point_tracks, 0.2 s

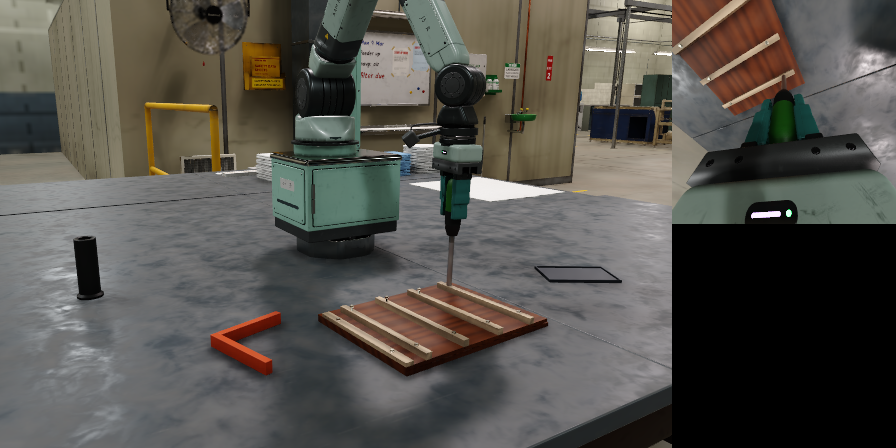R 217 -25 1013, -1 97 22, -30 -22 93, 29. Camera 371, 0 -97 -22
0: (456.3, 144.1, 0.986)
1: (459.4, 212.2, 0.990)
2: (446.0, 207.0, 1.036)

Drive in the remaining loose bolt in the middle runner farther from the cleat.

0: (456.1, 142.4, 0.986)
1: (455.3, 209.0, 1.004)
2: (449.7, 206.9, 1.022)
